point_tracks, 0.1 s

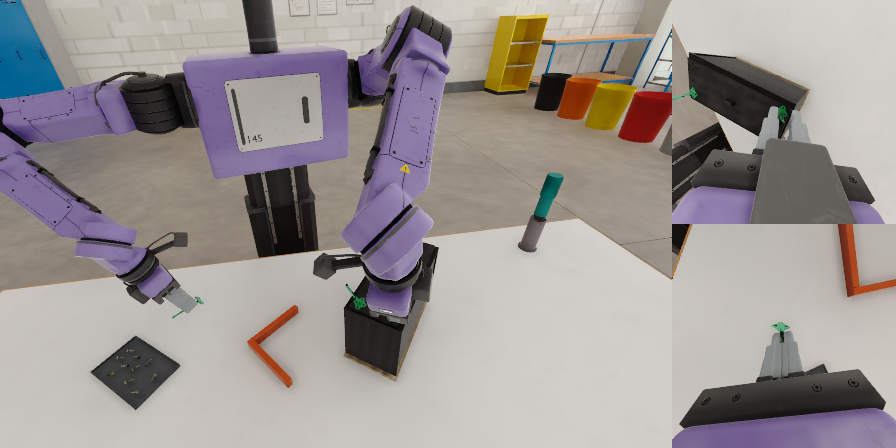R -322 173 660, 35 68 65, 69 28 -66, 4. L 99 130 472, 23 60 77, -30 79 -53, 18. Base. Camera 1334, -4 -83 -56
0: (144.5, 270.9, 0.582)
1: (184.4, 300.3, 0.668)
2: (188.5, 305.2, 0.652)
10: (392.2, 269.6, 0.380)
11: (396.5, 318.6, 0.462)
12: (401.2, 295.3, 0.483)
base: (0.000, 0.000, 0.000)

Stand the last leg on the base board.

0: (165.7, 273.1, 0.540)
1: (199.7, 309.6, 0.619)
2: (205.7, 312.4, 0.608)
10: (392.6, 269.5, 0.380)
11: (396.6, 318.6, 0.462)
12: (401.4, 295.3, 0.483)
